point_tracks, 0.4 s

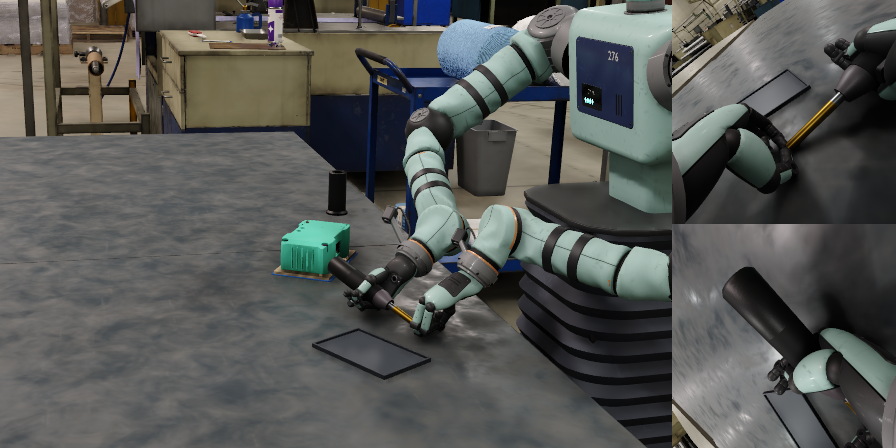R 24 111 1528, -68 11 -72, -25 90 37, 0, tips 14 56 92, 19 39 103, 4 32 102. L 138 172 1495, -24 87 43, 71 -14 69, 0, tips 14 -35 88, 16 -45 90, 5 -37 56. Base. Camera 566, 3 -96 -27
0: (399.3, 282.7, 1.615)
1: (352.2, 288.6, 1.525)
2: (348.9, 299.8, 1.532)
3: (0.014, 0.056, 0.092)
4: (0.019, 0.039, 0.103)
5: (0.004, 0.032, 0.102)
10: (448.1, 268.8, 1.444)
11: (429.3, 334.0, 1.502)
12: (420.8, 336.8, 1.488)
13: (0.014, -0.035, 0.088)
14: (0.016, -0.045, 0.090)
15: (0.005, -0.037, 0.056)
base: (0.000, 0.000, 0.000)

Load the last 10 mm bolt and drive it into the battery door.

0: (401.1, 283.4, 1.612)
1: (353.3, 289.3, 1.523)
2: (350.1, 300.5, 1.530)
3: (0.013, 0.046, 0.099)
4: (0.018, 0.037, 0.103)
5: (0.005, 0.037, 0.105)
10: (447.3, 271.1, 1.446)
11: (428.7, 336.0, 1.505)
12: (420.0, 339.0, 1.490)
13: (0.015, -0.036, 0.088)
14: (0.016, -0.043, 0.090)
15: (0.005, -0.037, 0.057)
